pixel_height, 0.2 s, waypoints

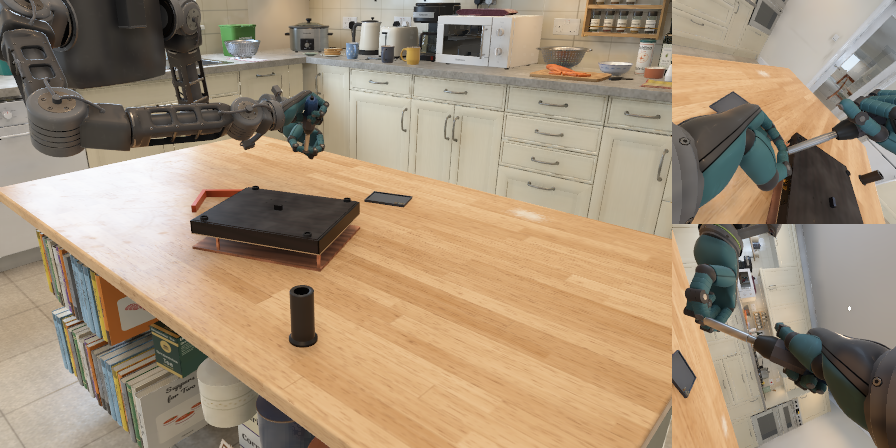R -13 276 1284, 88 45 11, 20 -59 78, 0, tips 64 97 79, 21 35 79, 6 30 64, -11 32 66. L -79 369 1368, -4 39 -92, -98 -20 -4, 0, tips 17 -40 106, 19 -52 108, 7 -45 63, -10 -43 56. Base. Camera 521, 0 38 92, 100 1 0

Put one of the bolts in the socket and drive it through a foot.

R330124243500501499500t501499501i500500495m500503496r500501497 L305153152500500500500t503495497i501505497m500501501r500500500 B500500500
